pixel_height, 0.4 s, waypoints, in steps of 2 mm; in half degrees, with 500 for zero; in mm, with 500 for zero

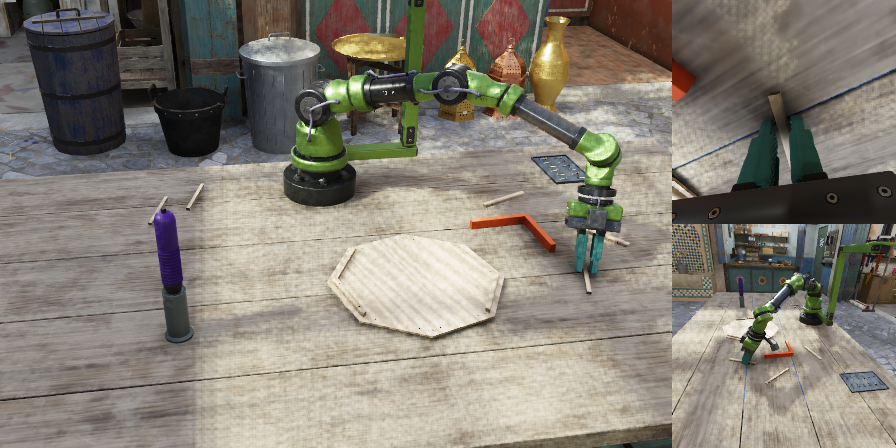R 488 750 1152, -7 94 -34, 98 0 -19, 16. Camera 1527, 0 50 87, 100 -1 0

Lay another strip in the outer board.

R585263389500500500484
